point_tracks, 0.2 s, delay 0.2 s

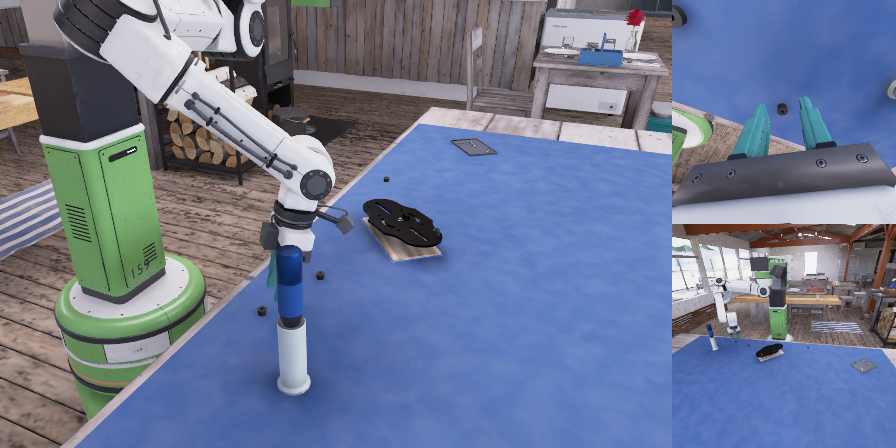R -96 108 895, -21 91 37, 35 42 -84, 38. Base. Camera 557, 0 -89 -46
0: (291.5, 222.5, 0.851)
1: (274.2, 277.7, 0.919)
2: (283.1, 295.5, 0.870)
base: (0.000, 0.000, 0.000)

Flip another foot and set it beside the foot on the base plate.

0: (285.2, 236.2, 0.870)
1: (262.5, 290.7, 0.929)
2: (275.6, 308.1, 0.884)
